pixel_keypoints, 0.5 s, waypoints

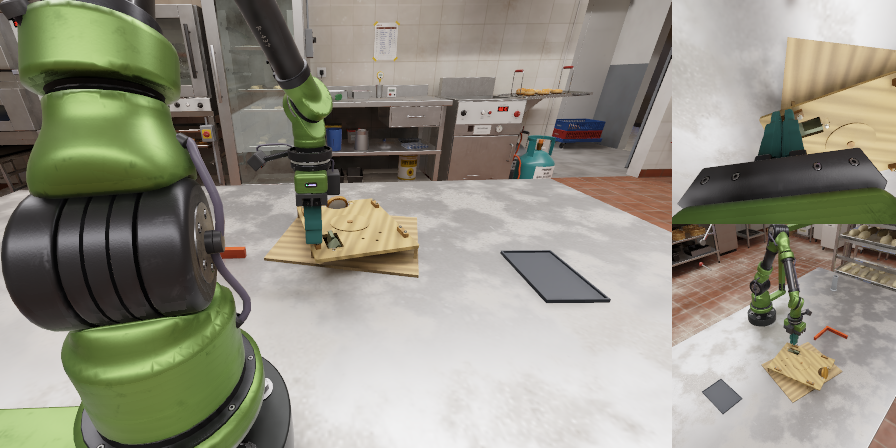R -39 19 551, 1 91 42, -7 -42 90, 5. Camera 314, -1 -90 -43

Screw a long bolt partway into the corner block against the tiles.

R474416499477523487477507511
